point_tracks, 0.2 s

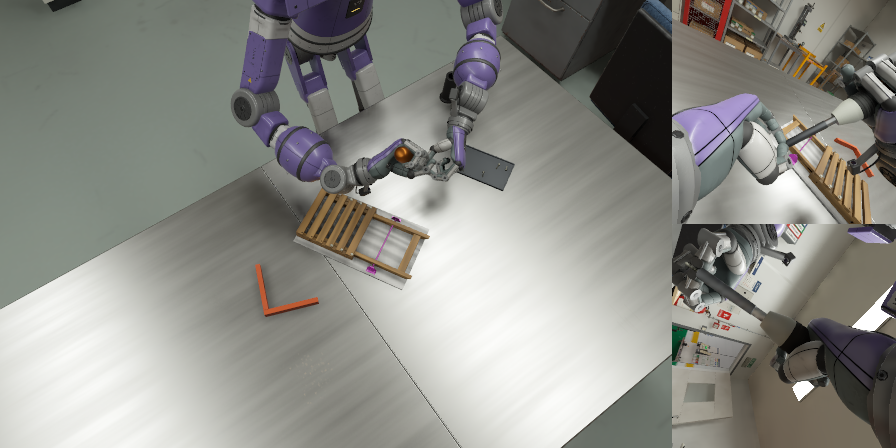R 211 -117 1015, 80 40 -45, 42 -91 -7, 0, tips 34 64 102, 20 37 70, 6 35 69, -9 32 64. L 224 -126 1173, -81 55 21, -46 -81 35, 0, tips 17 -40 106, 19 -54 107, 6 -45 62, -10 -43 56. Base. Camera 1100, -3 -45 -89
0: (385.4, 150.3, 1.069)
1: (430.3, 173.0, 1.016)
2: (434.3, 164.6, 1.014)
3: (0.034, 0.064, 0.102)
4: (0.020, 0.037, 0.070)
5: (0.006, 0.035, 0.069)
6: (-0.009, 0.032, 0.064)
10: (466.2, 144.4, 1.147)
11: (422.5, 169.6, 1.176)
12: (426.8, 175.8, 1.169)
13: (0.017, -0.040, 0.106)
14: (0.019, -0.054, 0.107)
15: (0.006, -0.045, 0.062)
16: (-0.010, -0.043, 0.056)
base: (0.000, 0.000, 0.000)

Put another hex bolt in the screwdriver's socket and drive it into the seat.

0: (383.8, 149.4, 1.062)
1: (428.7, 172.5, 1.008)
2: (432.8, 164.0, 1.007)
3: (0.033, 0.068, 0.100)
4: (0.021, 0.046, 0.055)
5: (0.006, 0.045, 0.056)
6: (-0.010, 0.044, 0.054)
10: (468.8, 142.1, 1.143)
11: (425.1, 167.6, 1.174)
12: (429.3, 173.8, 1.167)
13: (0.018, -0.036, 0.106)
14: (0.019, -0.058, 0.107)
15: (0.006, -0.045, 0.063)
16: (-0.010, -0.042, 0.057)
